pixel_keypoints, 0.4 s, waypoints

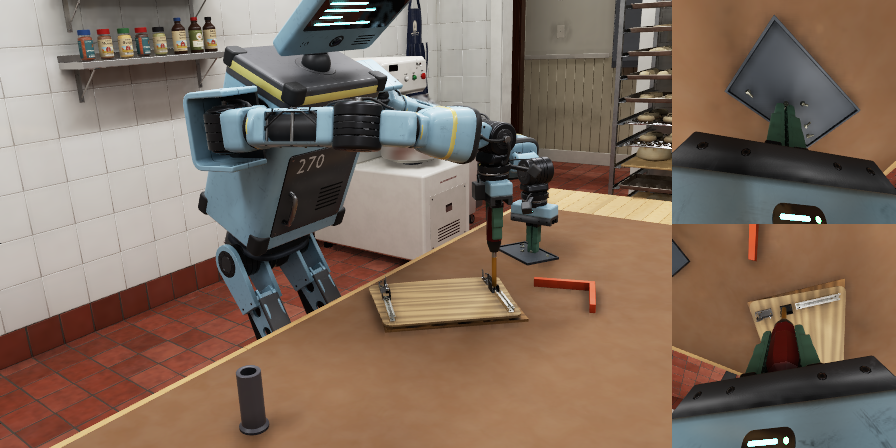R 349 16 1401, 8 95 29, 5 29 -96, 30. L 525 63 1694, 6 96 29, -73 -15 66, 2. Base. Camera 1352, -6 -96 -29

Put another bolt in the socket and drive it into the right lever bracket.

R657430501656507491658511511 L696470500692534499697536502 B500500500
